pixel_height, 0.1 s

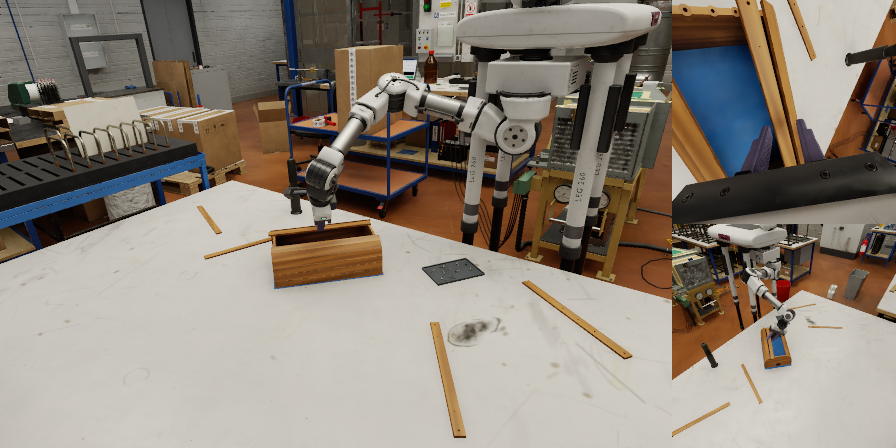R -76 523 1137, -9 83 55, -13 -56 82, 34. Base. Camera 661, -2 42 90, 100 5 0

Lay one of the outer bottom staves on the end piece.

R319219140472500495494 B500500500
